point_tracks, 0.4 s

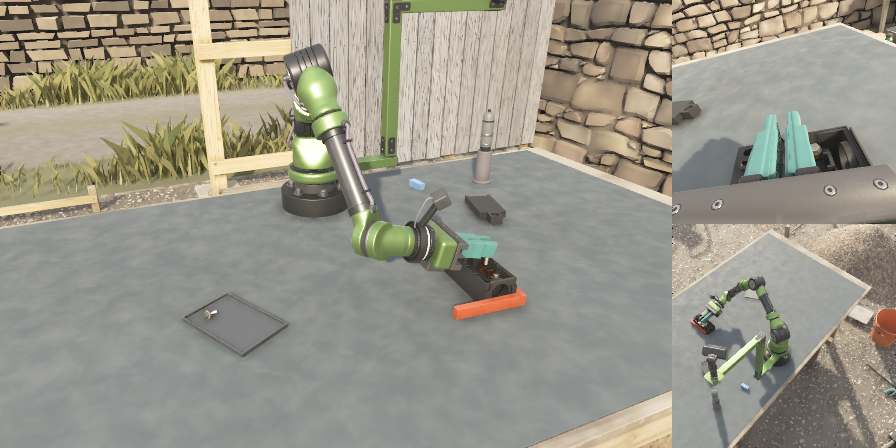R 262 40 886, 93 7 37, 31 43 -85, 10. Camera 493, -1 -90 -43
0: (425.6, 241.7, 0.841)
1: (479.7, 241.8, 0.899)
2: (489.3, 249.7, 0.873)

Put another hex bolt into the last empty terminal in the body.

0: (425.8, 249.5, 0.848)
1: (481.0, 250.6, 0.901)
2: (487.4, 256.0, 0.884)
